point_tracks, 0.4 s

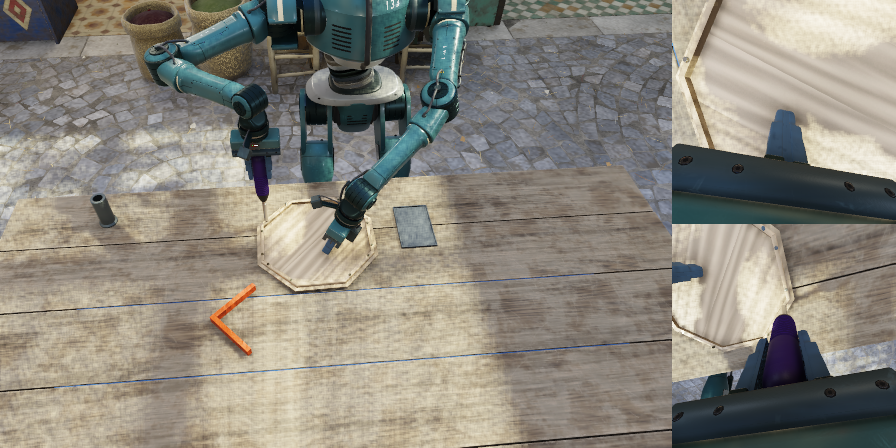R -186 -124 1274, -1 67 74, -100 6 -6, 33. L -21 63 1338, -38 63 68, 39 -56 73, 0. Base. Camera 1064, 0 -67 -75
0: (253.7, 133.2, 1.185)
1: (270.0, 171.7, 1.276)
2: (248.0, 172.9, 1.273)
10: (345.1, 217.9, 1.256)
11: (328.4, 245.1, 1.346)
12: (325.3, 249.8, 1.331)
base: (0.000, 0.000, 0.000)

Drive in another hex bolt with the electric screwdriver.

0: (254.2, 135.4, 1.189)
1: (263.4, 173.8, 1.280)
2: (255.2, 174.2, 1.278)
10: (345.0, 219.4, 1.260)
11: (328.4, 246.6, 1.349)
12: (325.3, 251.3, 1.334)
